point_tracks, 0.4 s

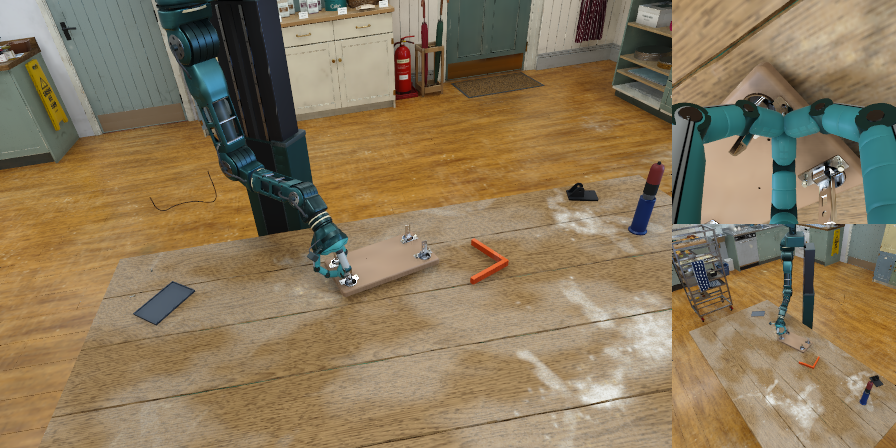R 10 142 1254, 25 87 42, -55 -22 80, 0, tips 0 -8 136, 7 4 136, -8 4 136. Base. Camera 870, -11 -82 -56
0: (327.2, 237.2, 1.203)
1: (340.6, 275.8, 1.245)
2: (336.5, 273.5, 1.262)
3: (0.000, -0.008, 0.136)
4: (0.007, 0.004, 0.136)
5: (-0.008, 0.004, 0.136)
base: (0.000, 0.000, 0.000)

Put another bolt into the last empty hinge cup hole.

0: (327.3, 239.4, 1.203)
1: (340.7, 278.0, 1.245)
2: (336.7, 275.7, 1.261)
3: (0.000, -0.007, 0.135)
4: (0.005, 0.003, 0.134)
5: (-0.006, 0.004, 0.135)
